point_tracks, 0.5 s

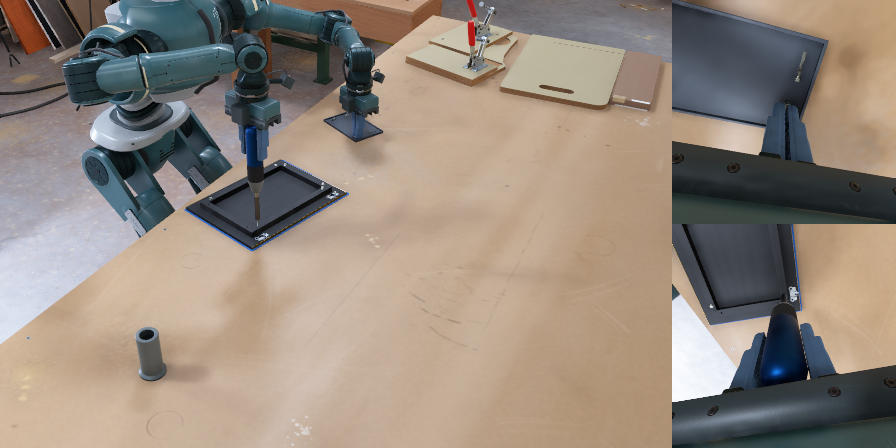R -167 -151 1560, -3 82 57, 78 37 -50, 35. L 59 -246 2047, -1 82 57, 59 47 -65, 2. Base. Camera 991, 2 -82 -58
0: (251.1, 95.7, 1.492)
1: (243.5, 145.2, 1.574)
2: (263.1, 153.9, 1.546)
10: (358.2, 90.6, 1.978)
11: (359.3, 133.2, 2.039)
12: (354.4, 130.0, 2.054)
base: (0.000, 0.000, 0.000)

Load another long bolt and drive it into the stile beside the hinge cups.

0: (251.2, 98.9, 1.496)
1: (249.9, 150.9, 1.569)
2: (257.0, 154.0, 1.559)
10: (358.2, 90.8, 1.978)
11: (359.1, 133.3, 2.041)
12: (354.6, 130.4, 2.054)
